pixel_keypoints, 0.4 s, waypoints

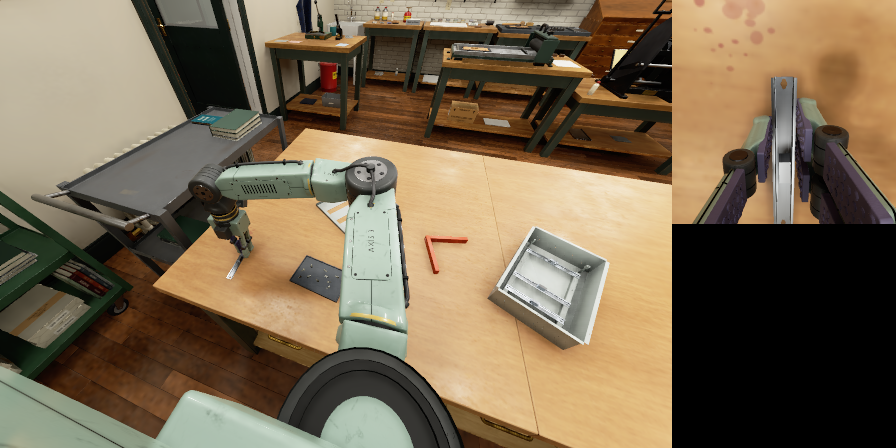R -285 75 690, 0 68 73, 98 14 -13, 15. Base. Head 17 47. Camera 1338, 0 -68 -73

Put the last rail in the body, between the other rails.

R395472424405517436413519434 B500500500
